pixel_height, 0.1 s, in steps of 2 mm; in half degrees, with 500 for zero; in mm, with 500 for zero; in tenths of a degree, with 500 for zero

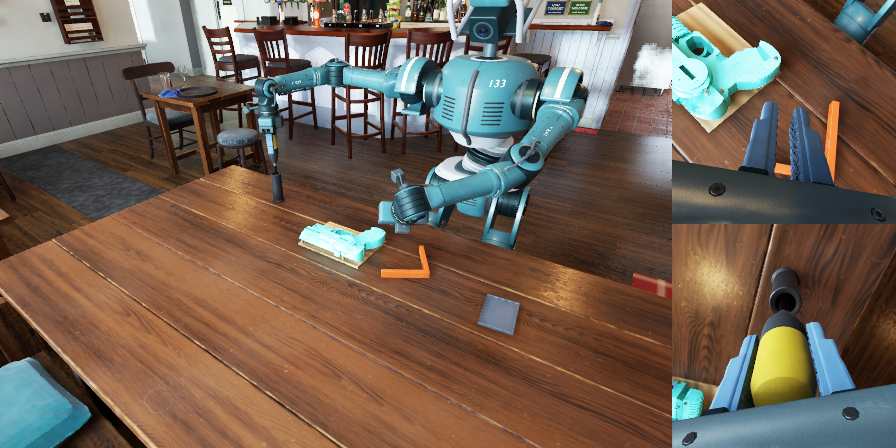R -238 473 1343, 0 100 0, 11 0 99, 37. L 145 511 876, -1 64 77, 100 5 -3, 12. Base. Camera 1443, -1 51 86, 100 3 0

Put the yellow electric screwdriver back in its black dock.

R273153474500500500463 L396220466 B500500500
